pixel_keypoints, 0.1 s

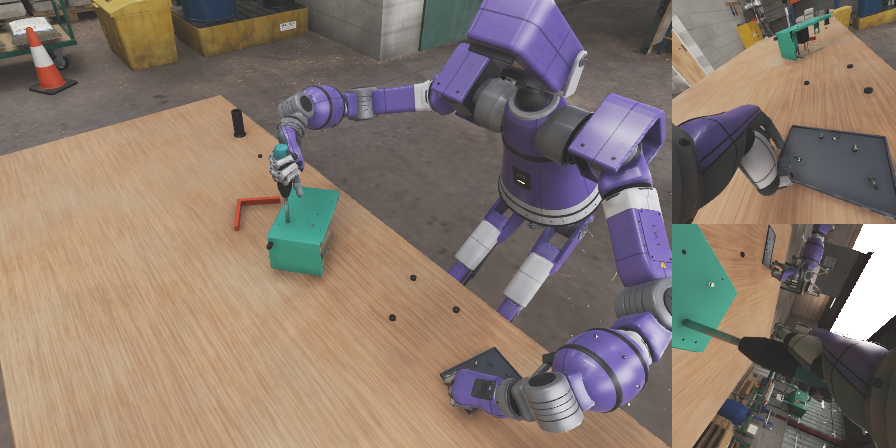R -157 -94 998, -68 68 -26, 68 47 -56, 0, tips 65 96 78, 21 36 85, 4 31 77, -12 23 57. L 263 341 874, 11 57 82, 91 28 -32, 6, tips 18 -32 106, 18 -62 108, 7 -43 74, -10 -40 66. Base. Camera 845, 0 -76 -65

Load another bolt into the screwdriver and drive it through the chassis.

R467387500427434500433440500t500499501i500499490m500502492r500504494 L642725522636753521626748519t500500500i500501500m500500500r500500499 B500500500
